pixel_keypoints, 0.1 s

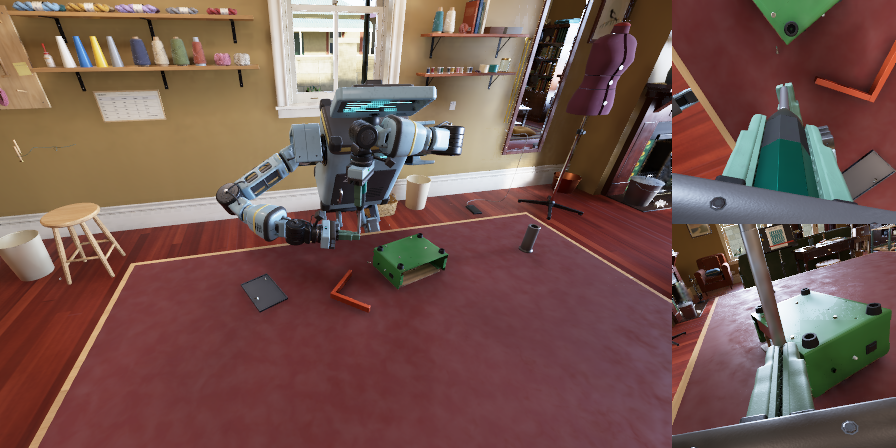R 70 41 1042, 100 7 7, 3 51 -86, 2. L 78 -78 971, 0 86 51, -41 47 -78, 31. Base. Camera 688, 0 -86 -51

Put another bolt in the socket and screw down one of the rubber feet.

R485513500519512504519520496 L525410502520466510526461493 B500500500
